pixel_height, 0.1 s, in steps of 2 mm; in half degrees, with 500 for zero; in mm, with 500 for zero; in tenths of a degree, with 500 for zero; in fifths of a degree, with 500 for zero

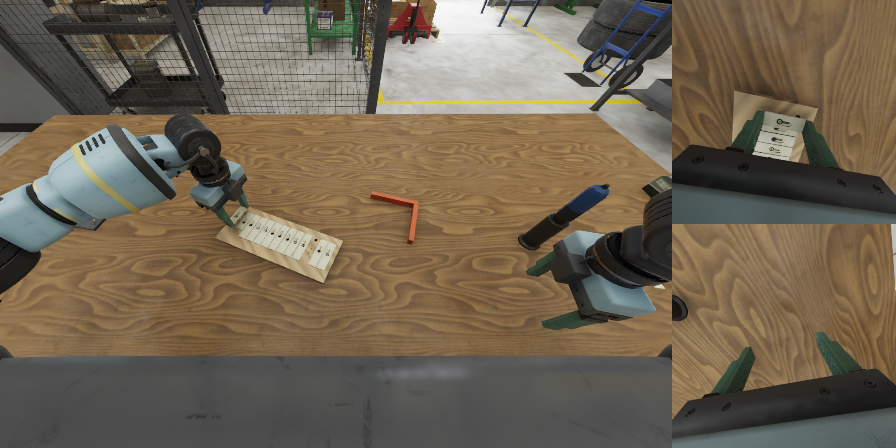R 367 396 123, -1 100 -2, -21 -2 -98, 85. L -253 449 350, 0 100 0, 40 0 92, 53. Base. Head 0 55. Camera 1249, 0 82 57, 100 0 0

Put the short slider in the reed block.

R572296426499498500505 L235212400500499500496 B500500500
